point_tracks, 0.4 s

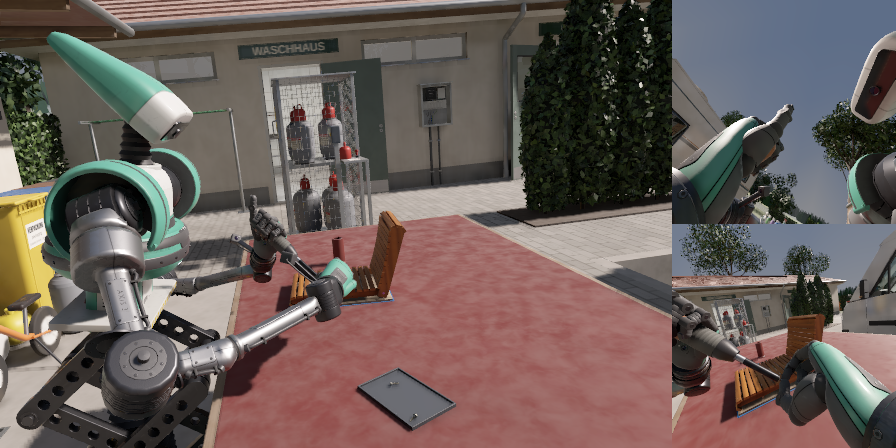R -35 133 1063, -35 35 87, 63 -60 49, 0, tips 17 42 106, 19 54 107, 6 45 62, -10 43 56, -22 42 51. L -192 4 1036, -24 -10 -96, -59 81 6, 0, tips 67 -94 79, 22 -46 80, 5 -42 78, -11 -39 76, -29 -45 77. Base. Camera 481, -9 -97 -22
0: (337.9, 266.9, 0.958)
1: (316.8, 283.6, 1.058)
2: (322.4, 277.9, 1.067)
3: (0.017, 0.042, 0.106)
4: (0.019, 0.054, 0.107)
5: (0.006, 0.045, 0.062)
6: (-0.010, 0.043, 0.056)
7: (-0.022, 0.042, 0.051)
10: (269.8, 229.5, 1.152)
11: (247.1, 228.3, 1.037)
12: (252.2, 221.1, 1.036)
13: (0.067, -0.094, 0.079)
14: (0.022, -0.046, 0.080)
15: (0.005, -0.042, 0.078)
16: (-0.011, -0.039, 0.076)
17: (-0.029, -0.045, 0.077)
base: (0.000, 0.000, 0.000)

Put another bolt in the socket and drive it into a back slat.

0: (337.3, 266.6, 0.958)
1: (316.2, 283.4, 1.058)
2: (321.9, 277.5, 1.068)
3: (0.017, 0.040, 0.106)
4: (0.019, 0.056, 0.108)
5: (0.006, 0.045, 0.063)
6: (-0.010, 0.042, 0.056)
7: (-0.021, 0.041, 0.051)
10: (269.7, 229.2, 1.152)
11: (246.9, 228.2, 1.037)
12: (252.0, 221.0, 1.035)
13: (0.065, -0.095, 0.079)
14: (0.022, -0.046, 0.075)
15: (0.005, -0.043, 0.073)
16: (-0.011, -0.040, 0.072)
17: (-0.029, -0.045, 0.075)
